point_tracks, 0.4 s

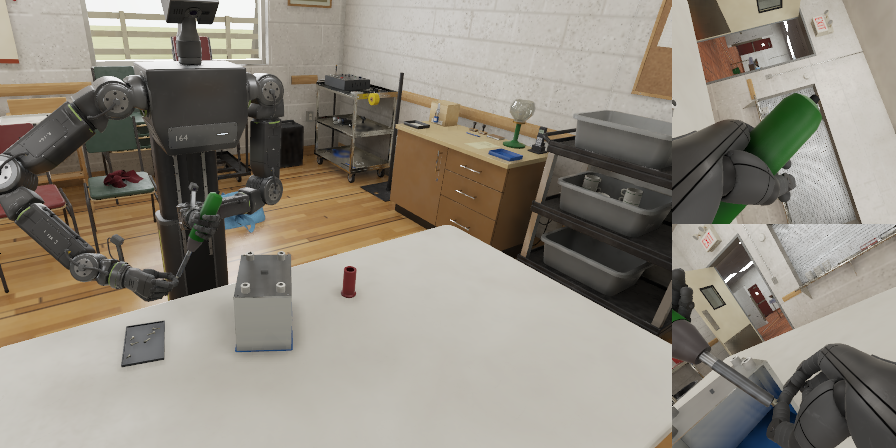R -388 138 1076, 78 6 62, 56 36 -75, 0, tips 16 35 90, 16 45 91, 6 38 52, -8 36 47, -18 35 43. L -324 -17 1010, -14 -4 -99, -95 -27 15, 0, tips 13 -45 102, 17 -65 105, 3 -39 104, -10 -50 102, -24 -52 91. Base. Camera 791, 5 -90 -44
0: (124.1, 280.1, 1.002)
1: (175.8, 277.4, 1.084)
2: (178.1, 281.1, 1.069)
3: (0.016, 0.035, 0.090)
4: (0.016, 0.045, 0.091)
5: (0.006, 0.038, 0.052)
6: (-0.008, 0.036, 0.047)
7: (-0.018, 0.035, 0.043)
10: (215.5, 218.3, 1.129)
11: (190.3, 214.3, 1.012)
12: (198.2, 216.6, 1.009)
13: (0.013, -0.045, 0.102)
14: (0.017, -0.065, 0.105)
15: (0.003, -0.039, 0.104)
16: (-0.010, -0.050, 0.102)
17: (-0.024, -0.052, 0.091)
base: (0.000, 0.000, 0.000)

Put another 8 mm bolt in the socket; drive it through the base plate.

0: (124.4, 279.2, 1.003)
1: (176.1, 276.6, 1.084)
2: (178.4, 280.3, 1.069)
3: (0.017, 0.040, 0.087)
4: (0.016, 0.042, 0.088)
5: (0.006, 0.037, 0.053)
6: (-0.009, 0.035, 0.047)
7: (-0.018, 0.034, 0.043)
10: (215.5, 217.9, 1.129)
11: (190.2, 214.0, 1.011)
12: (198.1, 216.3, 1.008)
13: (0.013, -0.070, 0.088)
14: (0.017, -0.057, 0.105)
15: (0.005, -0.026, 0.098)
17: (-0.023, -0.051, 0.091)
